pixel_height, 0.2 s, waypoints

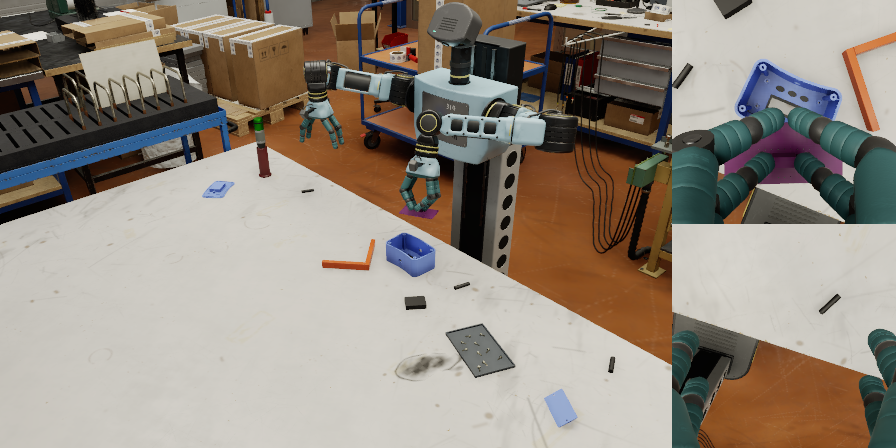R -90 717 1752, 0 100 0, -84 0 54, 112, tips 19 -64 131, 19 64 131, -19 64 131, -19 -64 131. L 172 760 1358, -19 93 -30, -86 -1 51, 1, tips 19 10 129, 19 -8 128, -19 -14 130, -19 15 130. Base. Camera 929, -3 51 86, 100 6 0

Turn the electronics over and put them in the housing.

Rt500499500m500500500 L411210164497528503499t500500500i500499500m500507498r500492497 B500500500
